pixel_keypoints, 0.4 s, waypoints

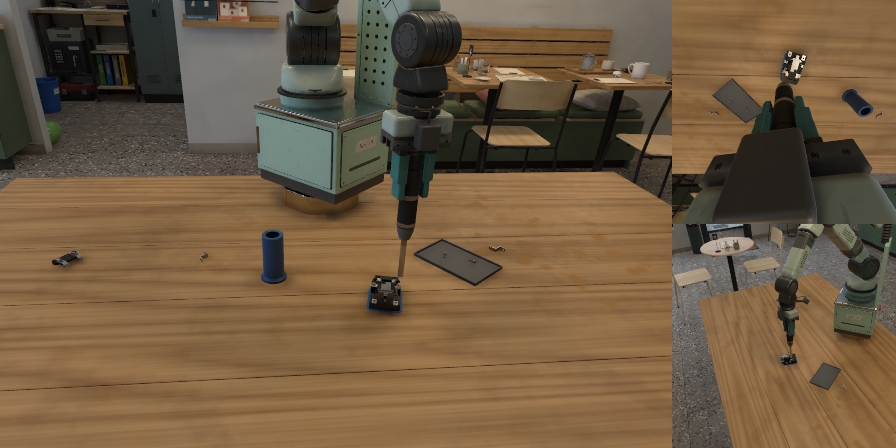R 117 -55 774, -3 89 45, -95 11 -28, 30. Camera 508, 3 -89 -45

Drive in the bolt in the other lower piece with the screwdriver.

R580341507579451498566452515
